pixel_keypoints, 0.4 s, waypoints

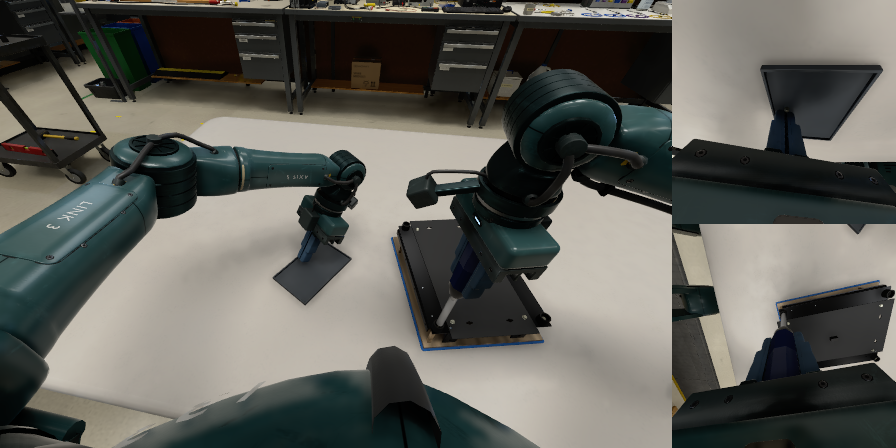R 170 70 360, 1 71 70, -9 -70 71, 29. L -68 68 608, -41 81 42, 56 59 -58, 2. Base. Head 10 45. Camera 1256, 0 -71 -71

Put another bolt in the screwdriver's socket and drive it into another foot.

R665479512631590538624572481 L490477500470547504467541497 B500501500 E498498
